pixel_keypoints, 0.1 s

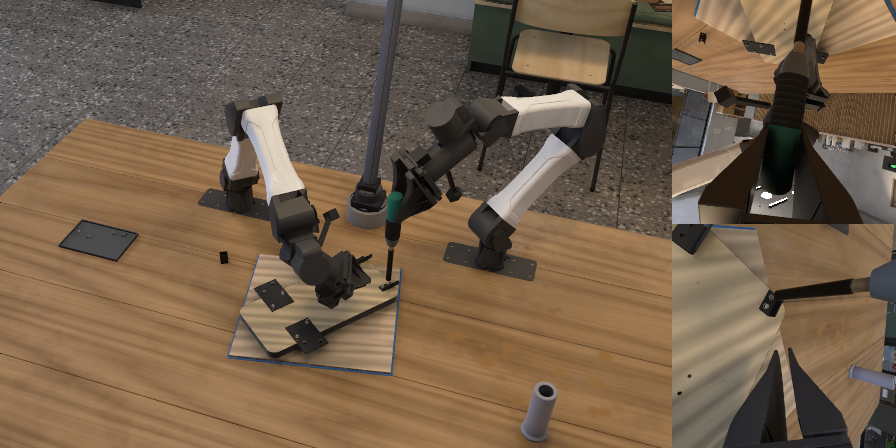R 56 111 1526, 72 52 46, 69 -49 -53, 10. L 116 -20 1474, -78 63 7, 42 59 -68, 30. Camera 1150, 1 -77 -64

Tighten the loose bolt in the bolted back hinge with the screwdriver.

R483536500 L608427502564494504554477500
